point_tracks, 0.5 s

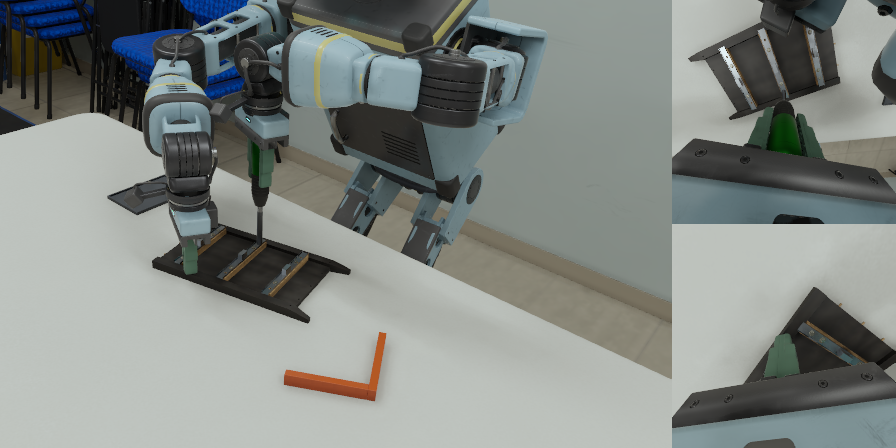R -248 71 1189, -8 86 50, -37 -49 79, 0. L -132 -85 1208, -8 86 50, -52 -46 72, 31. Base. Camera 1461, 8 -86 -50
0: (187.4, 202.8, 1.128)
1: (190.6, 267.7, 1.181)
2: (188.2, 261.4, 1.196)
10: (260.7, 108.7, 1.148)
11: (252.4, 168.2, 1.227)
12: (265.5, 180.4, 1.190)
base: (0.000, 0.000, 0.000)

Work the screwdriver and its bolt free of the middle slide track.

0: (187.3, 210.0, 1.134)
1: (190.8, 274.1, 1.187)
2: (188.3, 267.6, 1.203)
10: (260.9, 108.3, 1.147)
11: (256.2, 171.4, 1.215)
12: (261.3, 176.2, 1.200)
